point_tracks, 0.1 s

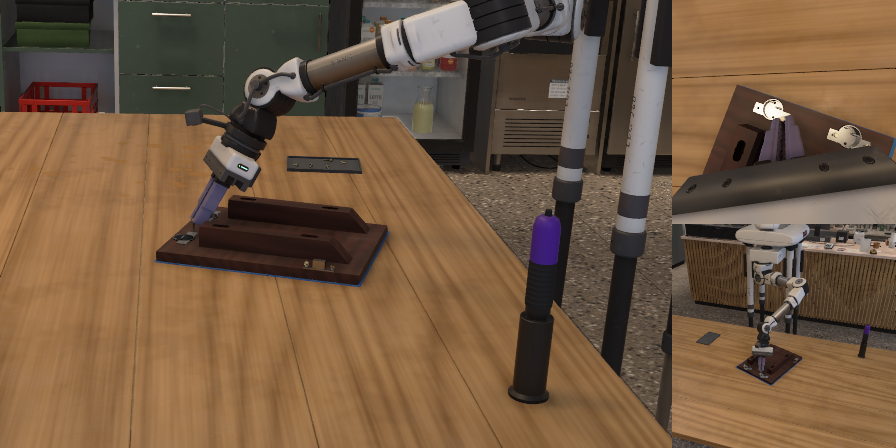R -212 -12 1752, -50 86 13, -33 -33 89, 6. Base. Camera 591, 5 -95 -31
0: (236.9, 148.9, 1.736)
1: (201.5, 218.0, 1.740)
2: (197.8, 212.7, 1.763)
base: (0.000, 0.000, 0.000)

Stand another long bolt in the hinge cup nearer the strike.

0: (236.6, 150.8, 1.737)
1: (200.7, 219.2, 1.744)
2: (197.9, 215.1, 1.762)
